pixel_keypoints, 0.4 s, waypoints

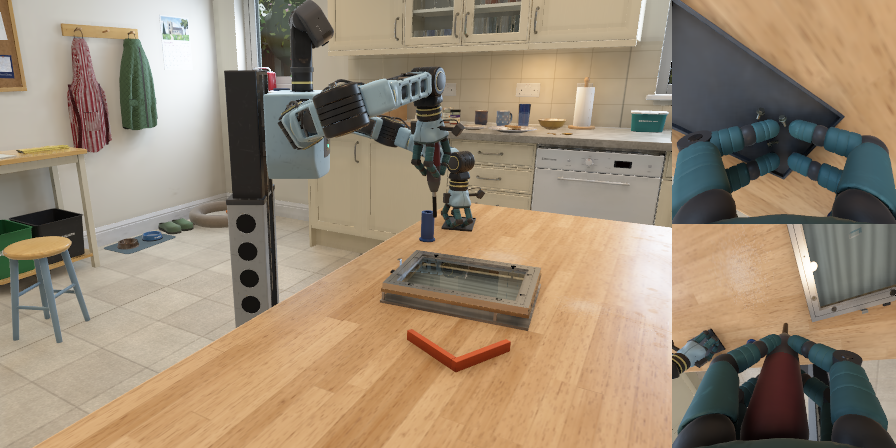R 242 -132 1282, 14 90 41, -69 39 -61, 6, tips 20 -10 129, 19 12 128, -19 9 128, -19 -11 129. L 390 18 1669, 1 96 28, 24 27 -93, 7, tips 19 12 109, 19 -12 109, -19 -12 109, -19 12 109. Base. Camera 485, -1 -96 -28

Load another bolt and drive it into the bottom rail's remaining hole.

R604333549607396554605400556t498509496i502480490m502486494r502520490 L620454500621510498615505503t500501501i500499501m500499500r500503502 B500500500
